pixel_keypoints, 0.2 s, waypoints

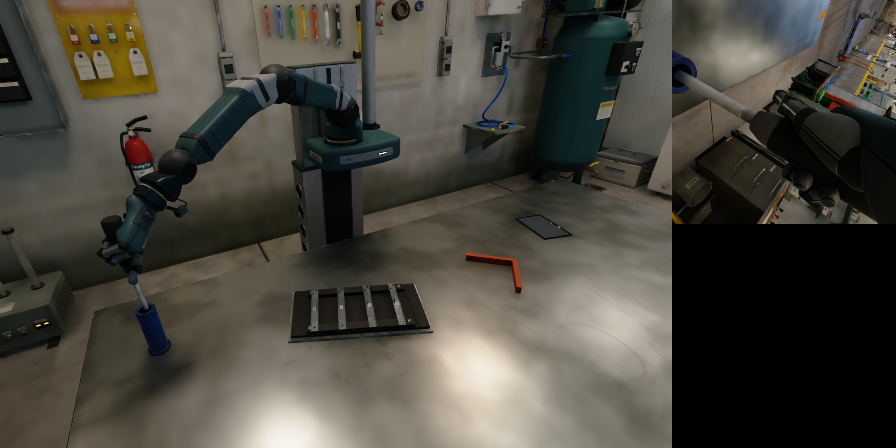R -455 69 683, -84 54 1, 37 58 -73, 0, tips 66 95 79, 21 33 74, 5 29 64. Base. Camera 600, -5 -88 -47

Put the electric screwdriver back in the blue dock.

R315506503263552503262562503t498500501i500500494m500505493 B500500500
